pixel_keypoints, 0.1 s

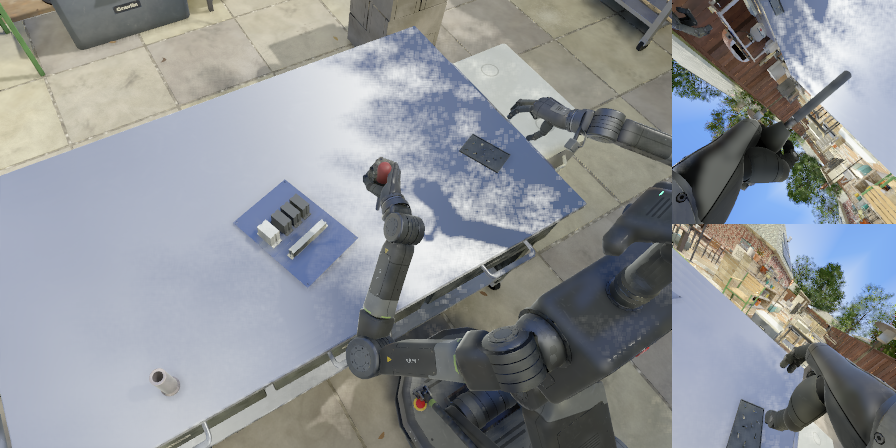R 524 -278 1326, -34 19 92, -63 -78 -8, 66, tips 15 6 124, 24 87 125, 6 87 125, -10 41 66, -21 40 59. L 67 -140 1186, -77 -52 37, -63 58 -51, 0, tips 35 -62 104, 20 -35 71, 5 -34 71, -9 -30 68, -21 -28 66. Base. Camera 1244, 4 -50 -87

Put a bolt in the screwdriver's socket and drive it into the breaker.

R717326502692368501676336502t500500500i500499500m500499500r500500499l500500500 L565450500524418500529412500t499496498i501491486m499489484r499490480l499487482 B500500500
